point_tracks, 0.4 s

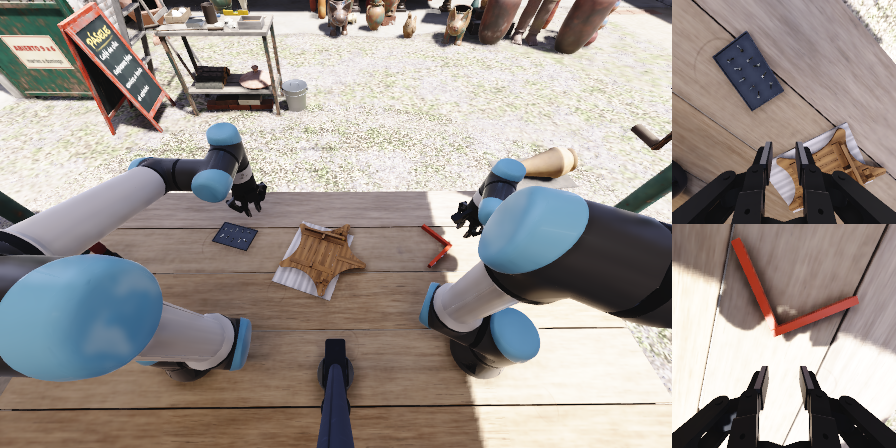R 458 17 925, -2 57 82, -33 -78 53, 35. L -275 -51 858, -1 59 81, 76 -53 39, 26. Camera 855, 0 -59 -81
0: (479.9, 206.6, 0.827)
1: (468.5, 233.8, 0.911)
2: (459.3, 221.7, 0.940)
10: (241.1, 181.4, 0.761)
11: (257.6, 203.9, 0.867)
12: (245.3, 211.0, 0.849)

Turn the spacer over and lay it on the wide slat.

0: (511.4, 207.0, 0.827)
1: (496.5, 234.7, 0.910)
2: (488.4, 221.4, 0.942)
10: (241.2, 181.3, 0.761)
11: (257.6, 203.9, 0.867)
12: (245.3, 210.9, 0.849)
